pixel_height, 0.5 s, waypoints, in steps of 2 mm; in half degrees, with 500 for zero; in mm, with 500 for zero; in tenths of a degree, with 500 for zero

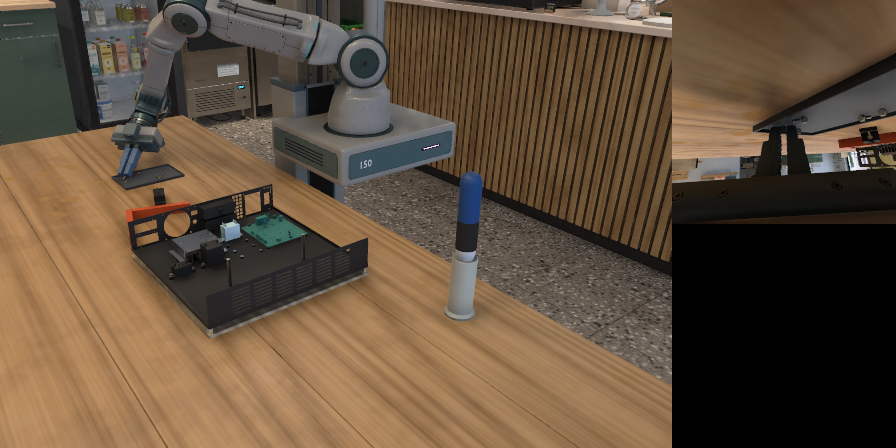R -511 525 1384, -16 62 -77, 98 0 -21, 6. Base. Camera 1304, 0 43 90, 100 0 0

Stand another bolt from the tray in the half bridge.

R124163399504498499494 B500500500
